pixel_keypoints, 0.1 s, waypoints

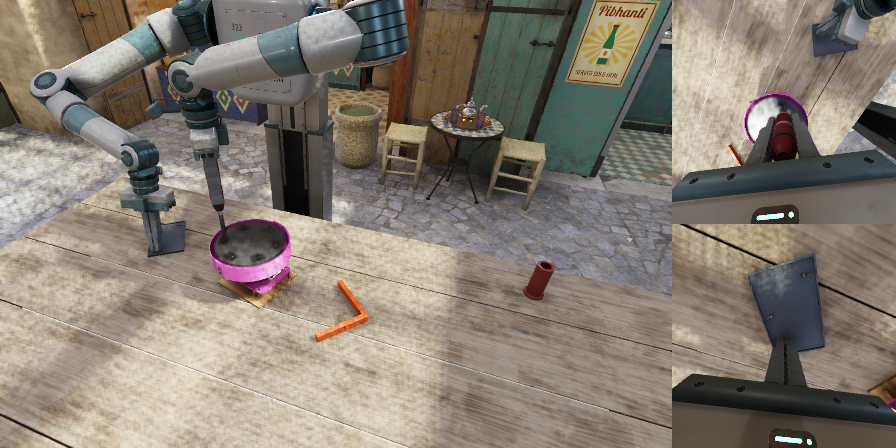R -507 61 1055, -4 91 42, 99 8 -9, 3. L -268 -67 844, -2 80 60, -27 -58 77, 30. Base. Camera 698, 2 -81 -59

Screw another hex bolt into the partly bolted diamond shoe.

R314472501316530500327531500 L370381500381447495381461505 B500500500
